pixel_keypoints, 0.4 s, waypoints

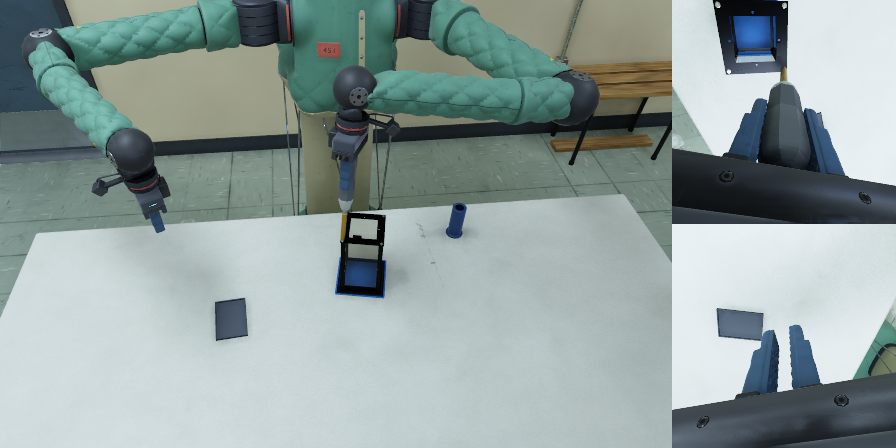R -403 0 1177, 0 69 72, -50 -62 60, 12. L 26 -98 1146, -5 81 59, -32 54 -77, 32. Base. Camera 1114, -1 -70 -72

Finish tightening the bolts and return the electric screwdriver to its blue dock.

R308438500324505500320492500 L516365507509444512514432502 B500500500
